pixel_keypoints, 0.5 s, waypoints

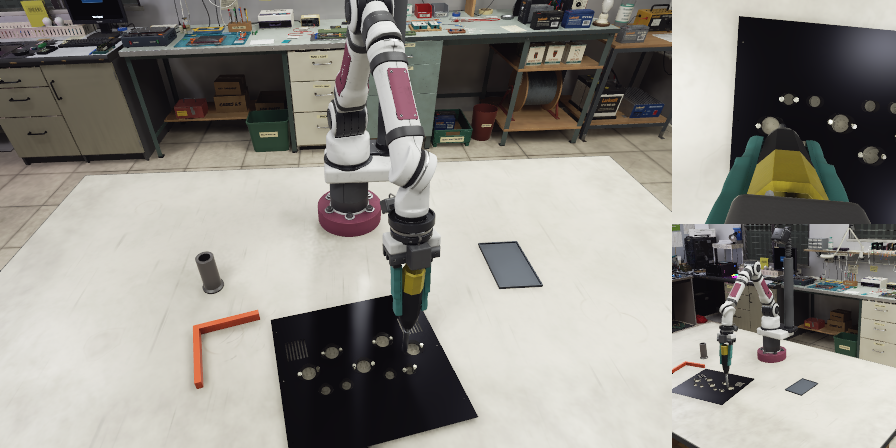R 125 136 684, 7 88 47, -97 16 -16, 33. Camera 675, -3 -78 -62

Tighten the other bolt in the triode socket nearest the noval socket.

R527549488555625487544632500
